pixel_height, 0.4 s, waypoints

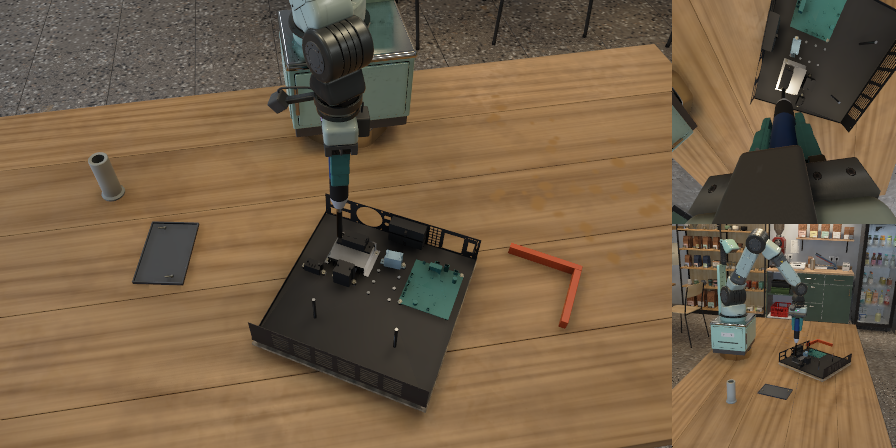R -10 664 675, -1 100 0, 9 0 -100, 32. Camera 892, -2 76 64, 100 2 0

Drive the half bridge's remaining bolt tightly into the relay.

R340170226501468500469
